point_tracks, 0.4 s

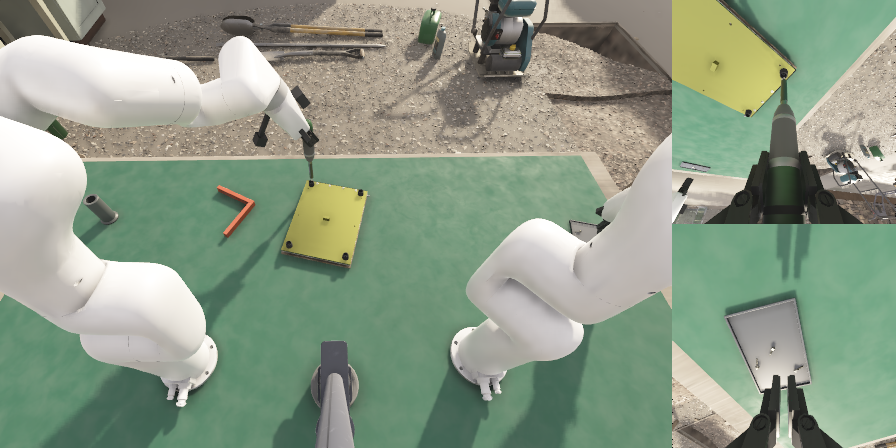R 697 7 836, 2 46 89, -89 -40 23, 7. L -74 -230 831, 41 31 86, -45 -75 48, 29. Camera 795, 0 -55 -84
0: (645.8, 201.4, 0.729)
1: (613.1, 228.0, 0.832)
2: (601.7, 223.8, 0.839)
10: (279.5, 103.6, 0.728)
11: (301.8, 126.9, 0.843)
12: (309.8, 138.8, 0.819)

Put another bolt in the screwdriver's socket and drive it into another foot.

0: (642.8, 209.3, 0.753)
1: (613.8, 235.2, 0.854)
2: (602.1, 229.7, 0.864)
10: (279.4, 103.2, 0.728)
11: (304.1, 130.1, 0.836)
12: (307.4, 135.0, 0.826)
